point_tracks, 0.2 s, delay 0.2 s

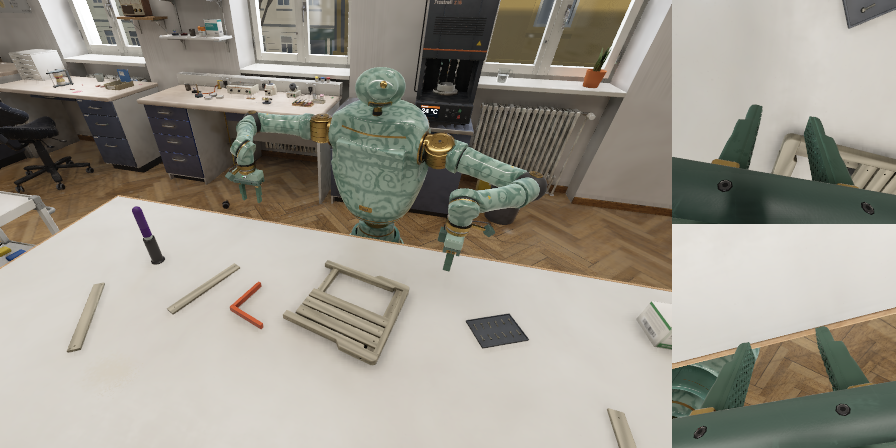R -337 -104 1290, 0 82 58, -95 -18 26, 58. L 346 117 990, 0 81 58, -41 53 -74, 41. Base. Camera 823, 0 -81 -58
0: (246.2, 169.8, 1.220)
1: (259.6, 198.7, 1.280)
2: (242.5, 195.6, 1.300)
10: (455.9, 229.7, 0.920)
11: (445.7, 267.1, 0.967)
12: (448.7, 255.0, 1.012)
base: (0.000, 0.000, 0.000)

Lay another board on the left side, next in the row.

0: (246.0, 170.0, 1.220)
1: (259.4, 198.8, 1.280)
2: (242.4, 195.7, 1.300)
10: (455.7, 229.7, 0.920)
11: (445.5, 267.1, 0.967)
12: (448.6, 255.1, 1.012)
base: (-0.002, -0.069, 0.182)
